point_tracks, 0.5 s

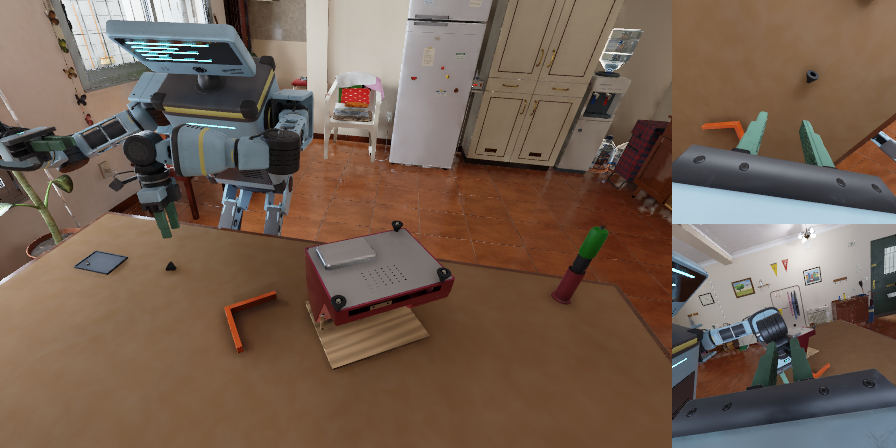R -619 -183 740, 98 5 -20, -20 54 -82, 18. L -426 12 838, 6 90 43, -8 -42 90, 46. Base. Camera 649, 3 -83 -55
0: (21.7, 142.4, 0.764)
1: (70.2, 139.8, 0.755)
2: (55.3, 145.5, 0.724)
10: (155.8, 183.2, 0.787)
11: (174.3, 222.2, 0.868)
12: (164.7, 233.4, 0.808)
base: (0.000, 0.000, 0.000)

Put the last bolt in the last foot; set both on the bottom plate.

0: (21.7, 142.5, 0.764)
1: (70.1, 139.8, 0.755)
2: (55.2, 145.5, 0.724)
10: (145.5, 205.1, 0.832)
11: (170.4, 236.2, 0.922)
12: (157.7, 250.3, 0.867)
